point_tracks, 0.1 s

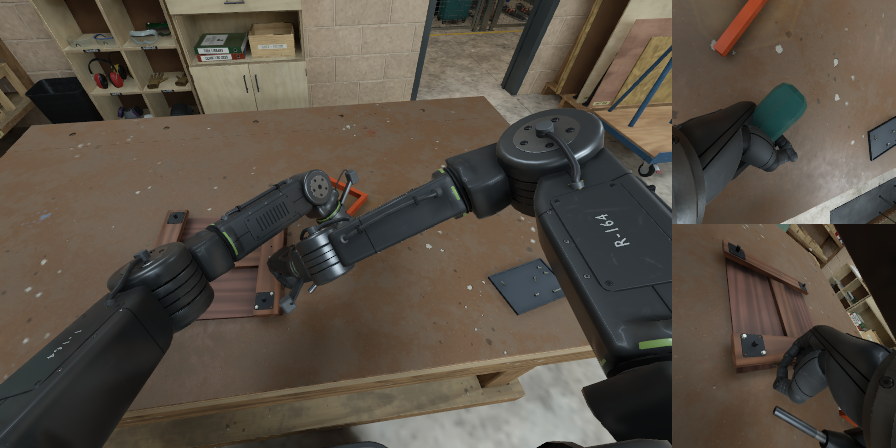R -96 121 604, 1 66 75, -77 -48 43, 0, tips 15 34 91, 16 44 91, 6 37 56, -9 35 50, -18 34 46. L 87 57 652, 77 62 -12, 5 -24 -97, 0, tips 13 -38 97, 18 -20 92, 6 -34 63, -8 -32 62, -19 -31 60. Base. Camera 598, 0 -65 -76
0: (277.6, 247.8, 0.513)
1: (290.2, 286.5, 0.600)
2: (283.2, 280.9, 0.608)
3: (0.015, 0.034, 0.091)
4: (0.016, 0.044, 0.091)
5: (0.006, 0.037, 0.056)
6: (-0.009, 0.035, 0.050)
7: (-0.018, 0.034, 0.046)
10: (332.5, 215.0, 0.667)
11: (376.4, 248.9, 0.643)
12: (374.8, 250.4, 0.662)
13: (0.013, -0.038, 0.097)
14: (0.018, -0.020, 0.092)
15: (0.006, -0.034, 0.063)
16: (-0.008, -0.032, 0.062)
17: (-0.019, -0.031, 0.060)
base: (0.000, 0.000, 0.000)

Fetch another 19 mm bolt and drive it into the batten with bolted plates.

0: (277.7, 247.9, 0.513)
1: (290.2, 286.5, 0.600)
2: (283.2, 280.8, 0.608)
3: (0.015, 0.037, 0.089)
4: (0.017, 0.041, 0.089)
7: (-0.017, 0.034, 0.046)
10: (332.7, 214.5, 0.666)
11: (376.5, 248.7, 0.642)
12: (374.8, 250.1, 0.662)
13: (0.021, -0.054, 0.090)
14: (0.022, -0.004, 0.075)
15: (0.006, -0.034, 0.059)
16: (-0.009, -0.034, 0.055)
17: (-0.018, -0.033, 0.050)
